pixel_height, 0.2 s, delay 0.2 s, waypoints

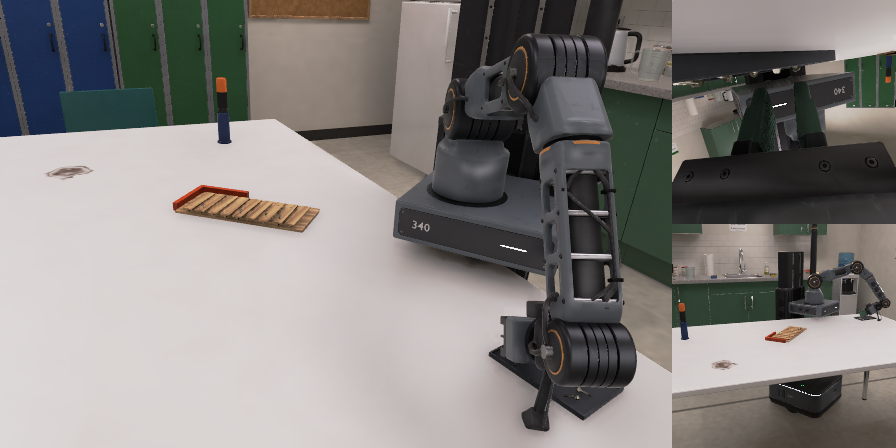R 281 428 595, 2 50 87, -100 1 2, 21. Base. Camera 469, 1 41 91, 100 -3 0

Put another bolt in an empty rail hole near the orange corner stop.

R521335034500501500492 B500500500
